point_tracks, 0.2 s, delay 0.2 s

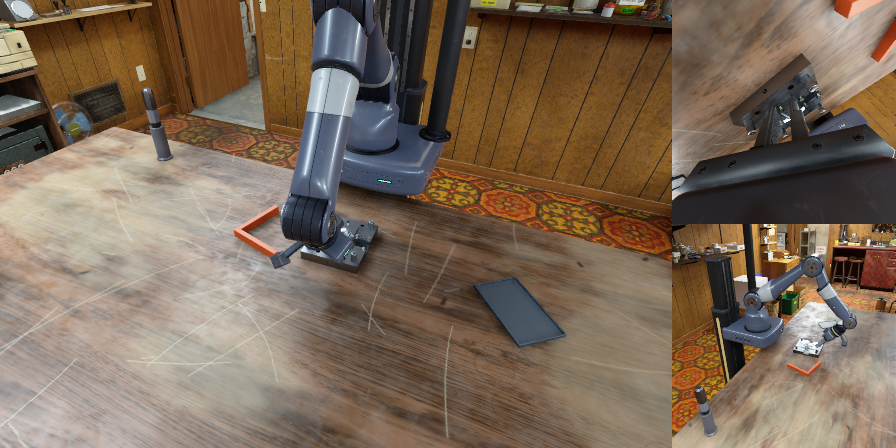R -11 43 798, 14 22 96, -79 -57 24, 18. Base. Camera 1318, 2 -80 -60
0: (319.3, 232.1, 0.682)
1: (336.7, 249.0, 0.794)
2: (322.6, 238.5, 0.803)
base: (0.000, 0.000, 0.000)

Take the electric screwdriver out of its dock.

0: (305.4, 206.7, 0.680)
1: (325.4, 229.7, 0.789)
2: (310.6, 218.2, 0.800)
